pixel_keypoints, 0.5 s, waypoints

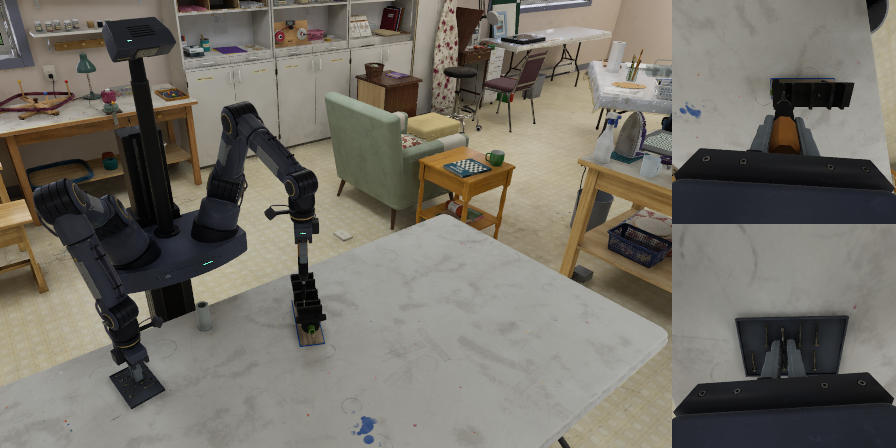R -555 420 1389, -1 86 50, 73 35 -59, 8. L -93 89 1416, -1 87 50, -10 -50 86, 28. Base. Camera 1081, 1 -87 -50

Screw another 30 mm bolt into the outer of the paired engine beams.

R294678503299720504305731501 L466491501466543493467549510
